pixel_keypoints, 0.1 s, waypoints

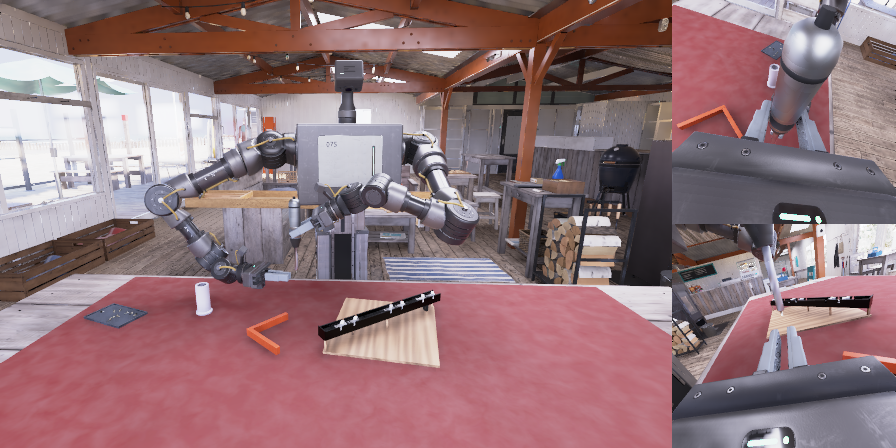R -156 164 1148, 97 5 -23, -23 23 -94, 11. L -124 23 1104, -87 48 9, -2 -24 97, 35. Base. Camera 527, 0 -97 -24

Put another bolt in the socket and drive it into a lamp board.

R413572501450574501446579501 L493480499458508484457510515 B500500500
